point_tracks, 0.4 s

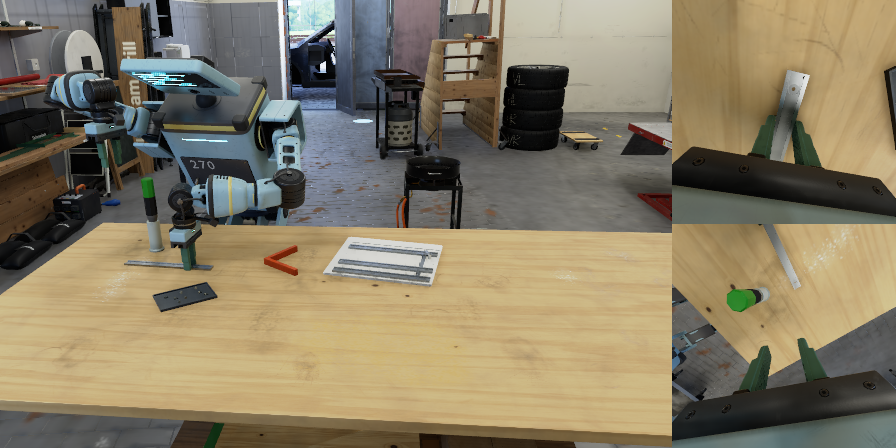R -673 -187 1628, 2 94 35, -45 32 -83, 38. L -433 119 1611, 2 94 35, -18 35 -92, 24. Base. Camera 681, -2 -94 -35
0: (103.9, 120.6, 1.586)
1: (118.2, 158.6, 1.652)
2: (102.8, 163.0, 1.604)
10: (184.2, 225.2, 1.569)
11: (185.7, 266.2, 1.591)
12: (192.1, 259.9, 1.632)
base: (0.000, 0.000, 0.000)

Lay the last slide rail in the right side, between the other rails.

0: (103.9, 120.6, 1.586)
1: (118.3, 158.5, 1.652)
2: (102.8, 162.9, 1.604)
10: (187.9, 214.3, 1.559)
11: (190.5, 254.7, 1.587)
12: (194.1, 250.6, 1.615)
